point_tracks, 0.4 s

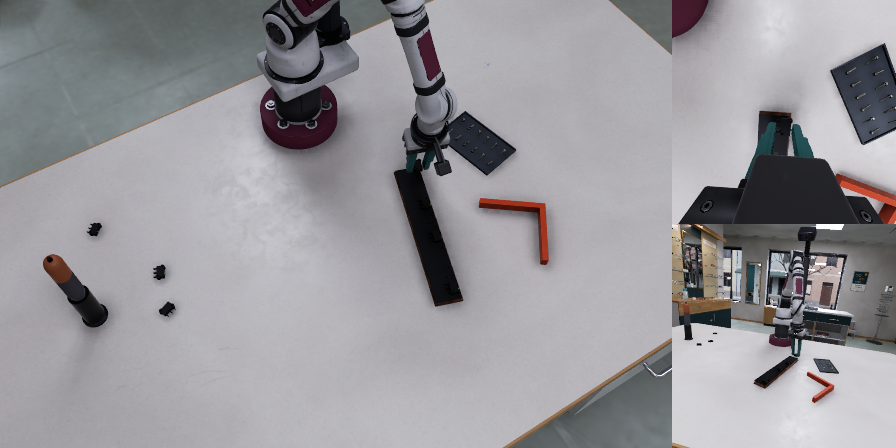R 169 -122 1390, -1 35 94, 98 -18 8, 23. Camera 1184, -1 -51 -86
0: (425.1, 137.1, 1.278)
1: (406.8, 165.8, 1.388)
2: (427.0, 162.3, 1.392)

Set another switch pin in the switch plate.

0: (422.4, 142.1, 1.286)
1: (404.7, 170.8, 1.396)
2: (424.0, 167.2, 1.400)
